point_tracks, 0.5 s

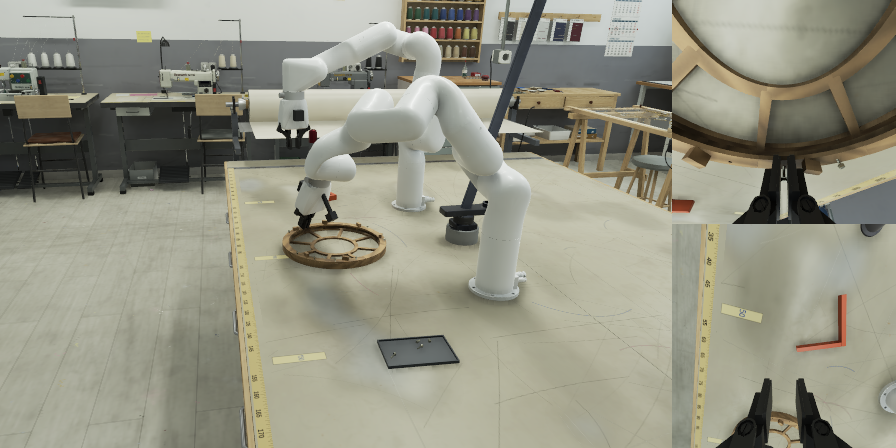R -150 -292 1928, -2 94 35, 89 -14 43, 24. L -97 -11 1701, -29 78 56, -70 23 -68, 6. Camera 645, 2 -93 -35
0: (292.7, 106.6, 1.885)
1: (287.0, 141.2, 1.918)
2: (298.5, 140.3, 1.937)
10: (314.3, 188.1, 1.635)
11: (300.9, 220.3, 1.692)
12: (307.0, 218.4, 1.710)

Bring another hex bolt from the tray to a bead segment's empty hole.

10: (313.9, 188.4, 1.635)
11: (301.2, 220.4, 1.695)
12: (306.0, 218.9, 1.709)
